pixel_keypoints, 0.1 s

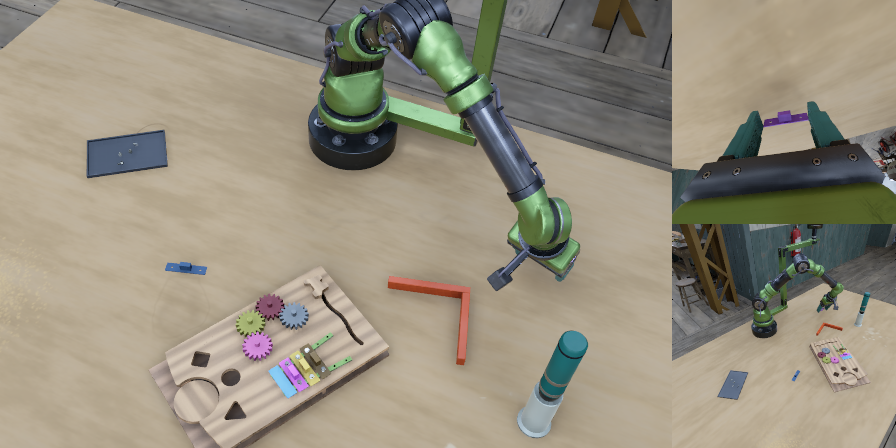R 331 56 1167, 25 27 93, -76 -54 37, 64. Camera 993, 0 -63 -78

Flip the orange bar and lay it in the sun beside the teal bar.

R704516488723568490691515487
